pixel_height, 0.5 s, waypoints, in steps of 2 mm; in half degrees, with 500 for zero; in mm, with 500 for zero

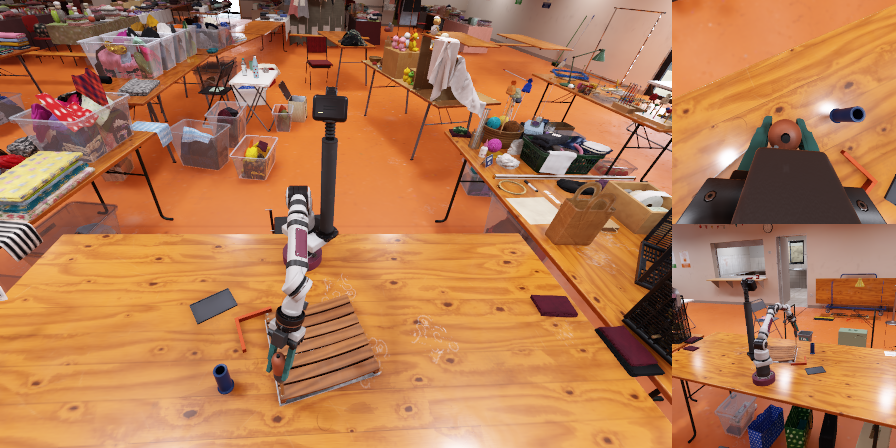R -110 780 382, -19 91 -37, -89 -1 45, 34. Camera 979, 3 62 78, 100 -5 0

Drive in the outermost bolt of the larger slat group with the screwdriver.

R277371097500500500466
